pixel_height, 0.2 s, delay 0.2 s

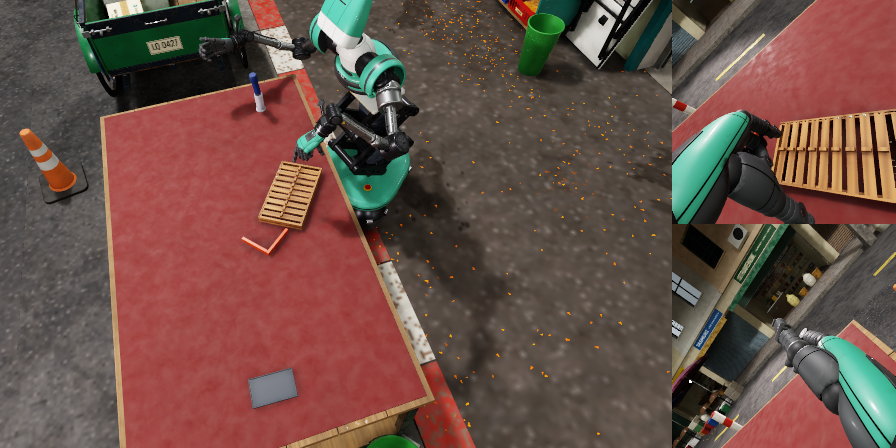R -570 1293 1788, -12 -4 -99, -99 -3 13, 0, tips 64 96 80, 23 80 105, 5 84 111, -13 78 105, -32 68 91. L -131 1348 1235, 0 100 0, 95 0 31, 67, tips 15 9 124, 15 -103 125, 7 -43 74, -10 -40 66, -21 -39 59. Base. Camera 1579, -1 83 56, 100 2 0

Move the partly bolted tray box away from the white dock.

R211054286t500500500i499499500m500500500r500500500 L306157224500503500486t500489500i500510500m500500500r500500500l500500500
